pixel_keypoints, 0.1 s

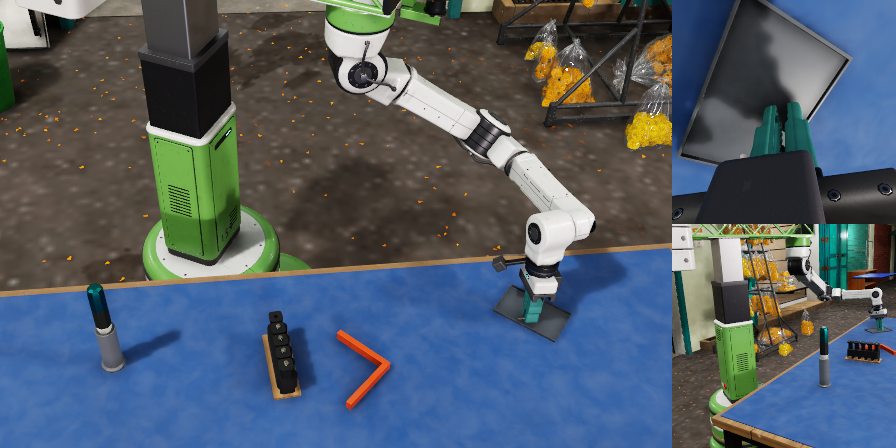R 429 199 1654, -3 83 55, 10 55 -83, 8. Base. Camera 1275, 5 -73 -68

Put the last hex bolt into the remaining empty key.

R701567499690628497693636501 B500500500
